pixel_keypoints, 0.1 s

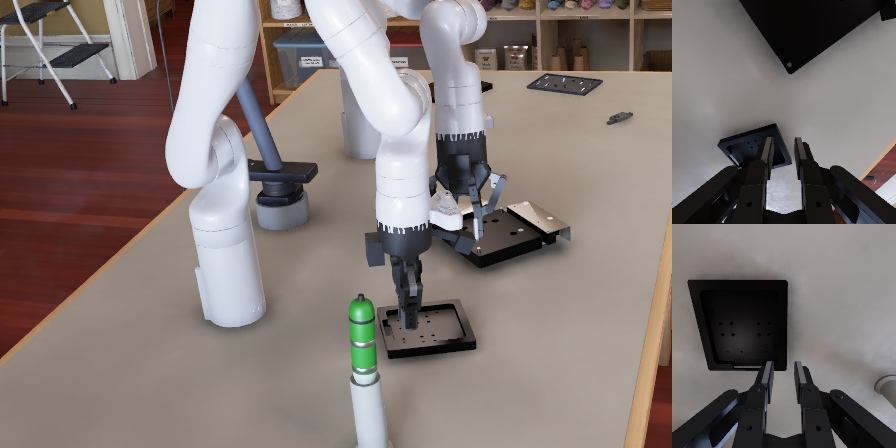R 101 120 1467, 6 89 44, 10 44 -89, 24. L 201 1 1596, 9 97 23, 97 -3 -24, 24. Camera 851, -12 -89 -44

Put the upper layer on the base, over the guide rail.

R567512500 L617419487638533488608537483
